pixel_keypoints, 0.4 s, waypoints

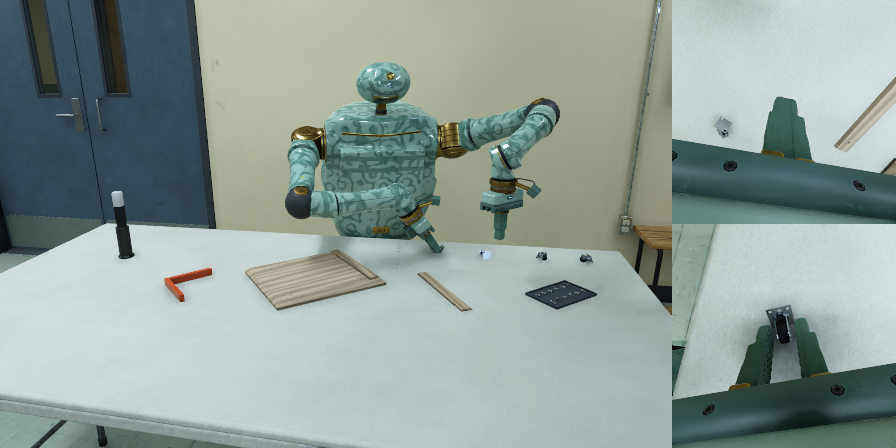R 306 71 1596, 58 73 36, 20 30 -93, 23. L 436 29 1375, 2 96 30, -85 17 -49, 0. Base. Camera 578, -2 -95 -30

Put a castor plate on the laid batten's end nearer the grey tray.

R577490500595531494599534507 L664449500
